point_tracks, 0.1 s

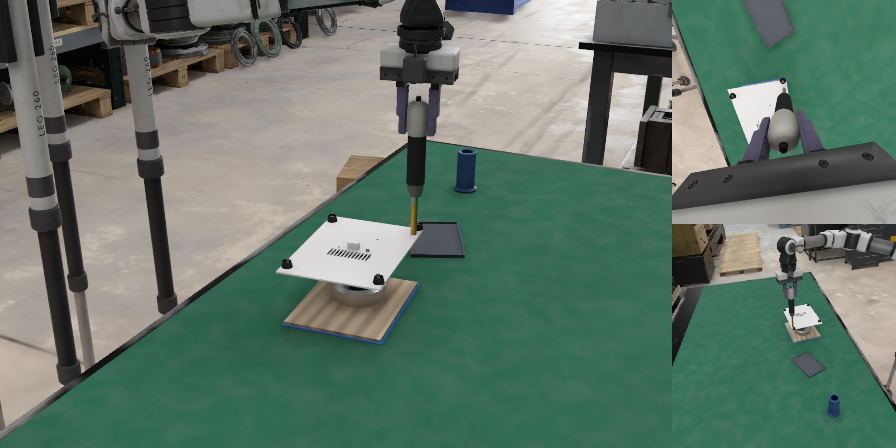R 125 -150 1312, 0 92 39, 95 12 -28, 34. Base. Camera 670, -1 -92 -40
0: (419.4, 47.0, 1.265)
1: (399.3, 123.8, 1.319)
2: (433.7, 126.8, 1.304)
base: (0.000, 0.000, 0.000)

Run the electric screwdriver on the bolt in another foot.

0: (419.4, 49.4, 1.266)
1: (403.1, 126.1, 1.320)
2: (431.0, 128.5, 1.308)
